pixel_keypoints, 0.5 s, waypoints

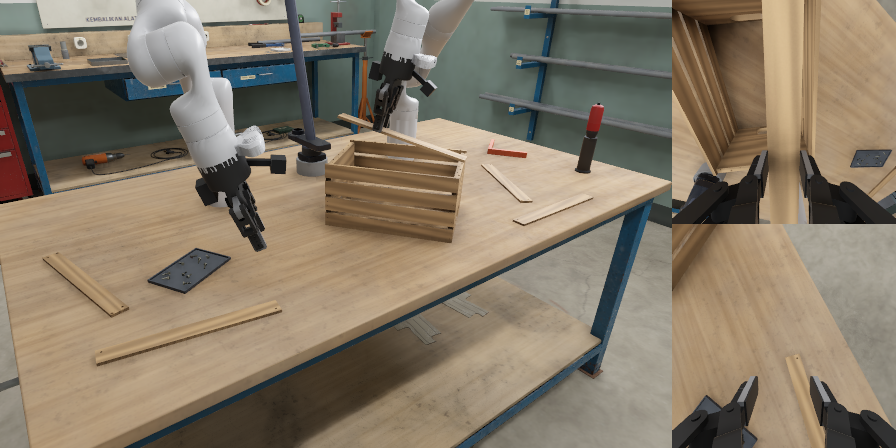R -138 11 832, 32 80 51, 18 47 -86, 56. L 106 -240 1111, -23 86 46, -39 35 -85, 32. Camera 534, 0 -90 -44

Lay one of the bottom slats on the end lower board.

R375476485381557476391589479 L540300532537378541539375516
